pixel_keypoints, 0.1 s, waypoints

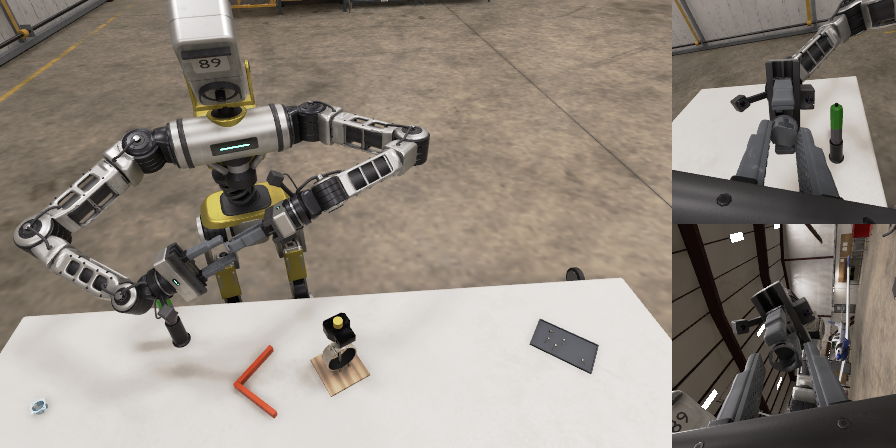R -227 53 802, 88 -47 -1, 40 74 55, 38. L -199 38 801, -88 47 1, -13 -27 95, 24. Base. Camera 944, -3 -76 -65

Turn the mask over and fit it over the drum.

R326584499369528500385557500 L454484499402525486402529514 B500500499
